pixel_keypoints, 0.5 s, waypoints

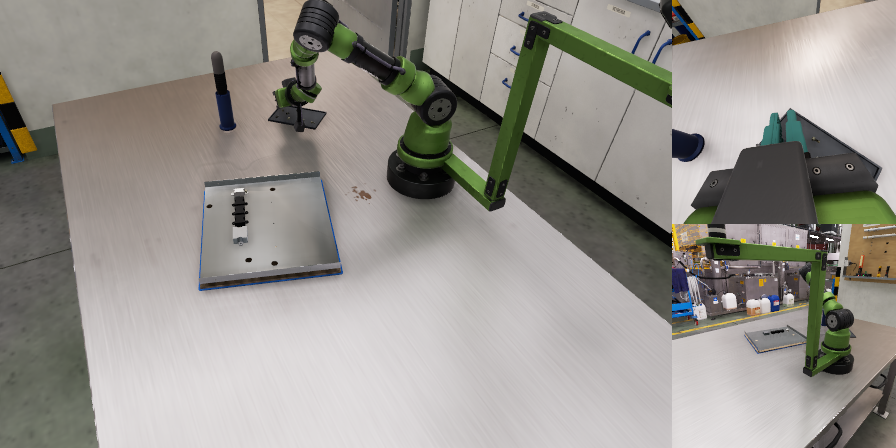R -157 -363 1455, -39 -10 92, 89 -31 34, 11. Camera 752, 0 -74 -67

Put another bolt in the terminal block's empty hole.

R460315509
